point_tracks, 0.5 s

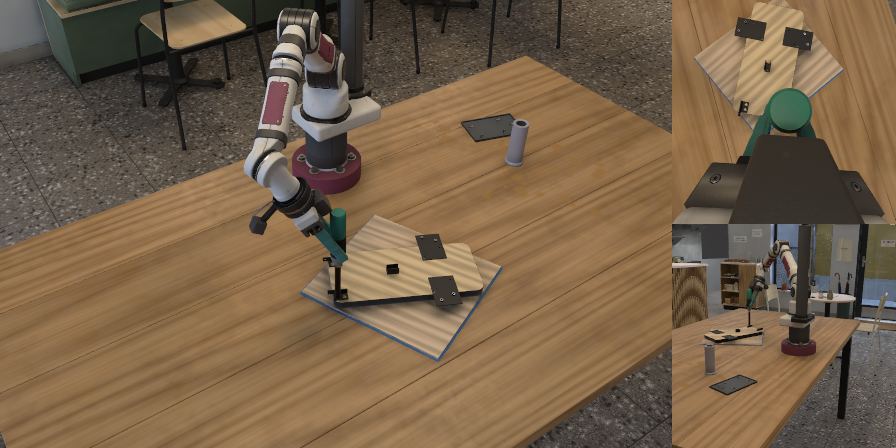R 5 46 1300, 49 58 65, 22 64 -73, 30. Camera 1045, 0 -76 -65
0: (304.2, 209.3, 1.222)
1: (334.8, 238.8, 1.318)
2: (340.7, 256.8, 1.282)

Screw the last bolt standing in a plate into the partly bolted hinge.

0: (304.1, 211.1, 1.225)
1: (336.7, 245.7, 1.310)
2: (339.1, 253.0, 1.295)
